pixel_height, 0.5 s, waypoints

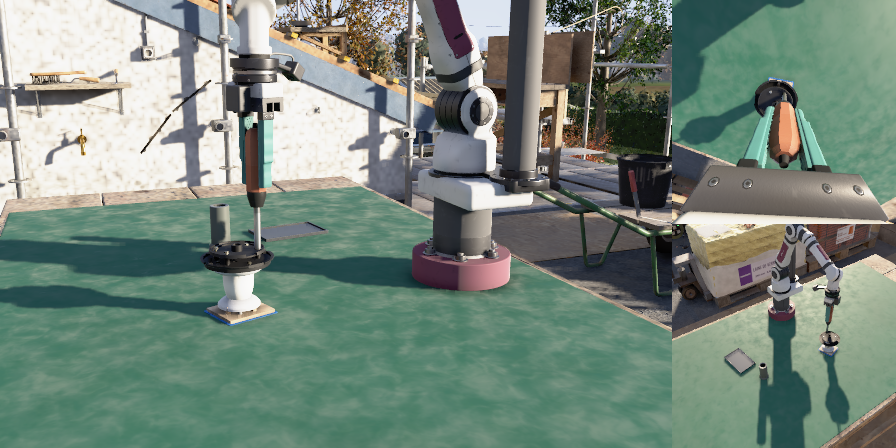R -118 184 1025, -2 100 0, 70 1 -71, 29. Camera 391, 0 24 97, 100 1 0

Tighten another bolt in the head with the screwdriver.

R256180203500500500471
